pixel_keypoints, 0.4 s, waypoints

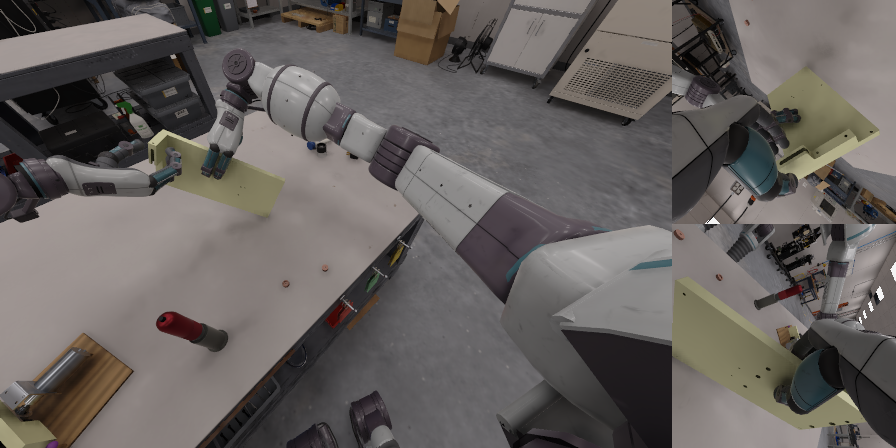R -330 -151 620, -57 58 58, 4 73 -68, 8, tips 22 44 152, 30 72 154, 6 73 154. L -417 -162 511, 2 -76 65, -87 -33 -36, 42, tips 21 -26 153, 30 -89 154, 6 -89 154. Base. Head -24 54. Camera 601, 0 -59 -81

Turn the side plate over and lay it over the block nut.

R393357479380408478378413486t502522492i500486495m500493496 L267464395286401419318416421t500500500i500500500m500500500 B500500500 E500500
